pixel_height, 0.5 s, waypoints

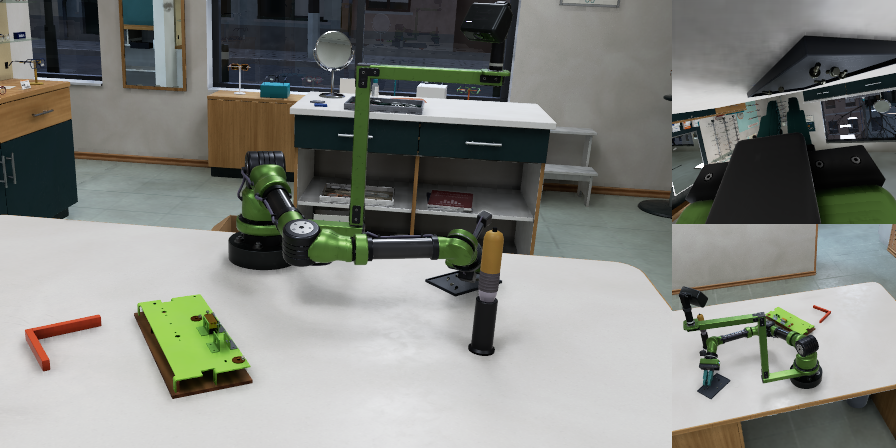R 343 576 1503, 37 50 78, -90 0 43, 13. Camera 612, 1 31 95, 100 -4 0

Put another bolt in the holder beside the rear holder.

R477274021
